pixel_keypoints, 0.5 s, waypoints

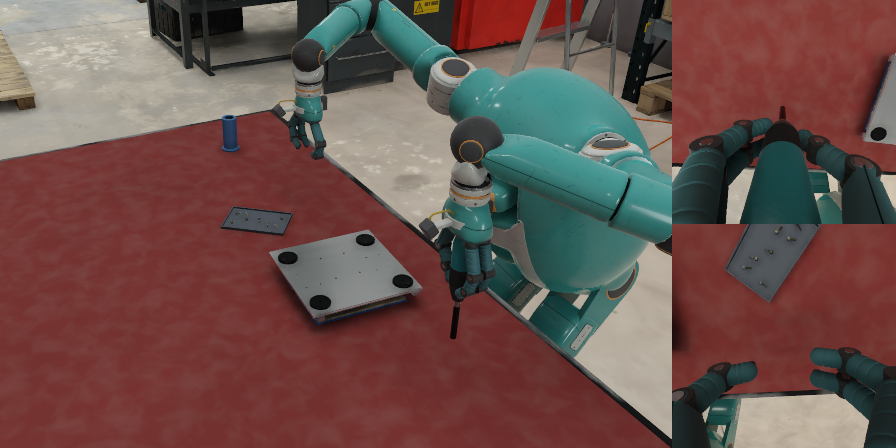R -65 -166 1763, -2 86 52, -48 -46 75, 47, tips 0 -33 130, 12 31 130, -12 31 131. L 189 88 1161, -2 86 52, -48 -46 75, 22, tips 0 20 145, 12 -19 146, -12 -20 146. Base. Camera 913, 2 -86 -52

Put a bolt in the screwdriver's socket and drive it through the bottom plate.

R471321501477400502465385499t500501500i500500500m500500500 L628482500615575495625589505t500467482i500524489m500527487 B500500500
